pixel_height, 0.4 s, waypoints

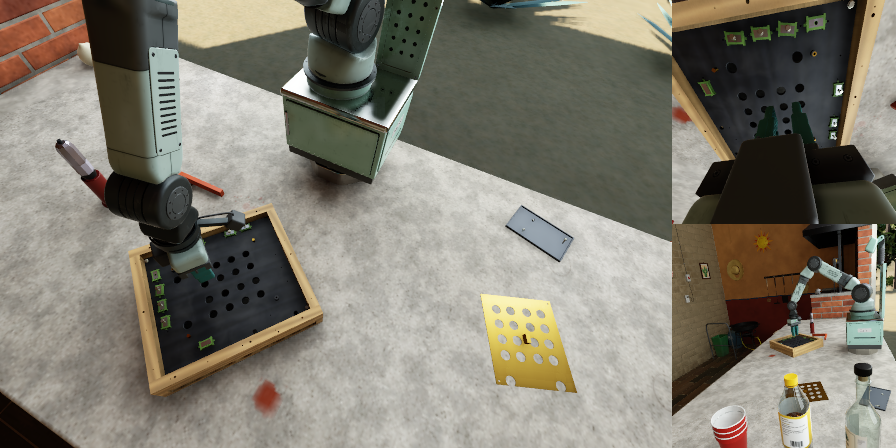R -217 543 242, -1 100 1, -48 -1 88, 23. Camera 644, 5 84 54, 100 -6 0

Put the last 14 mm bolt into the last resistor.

R265269109501495502496
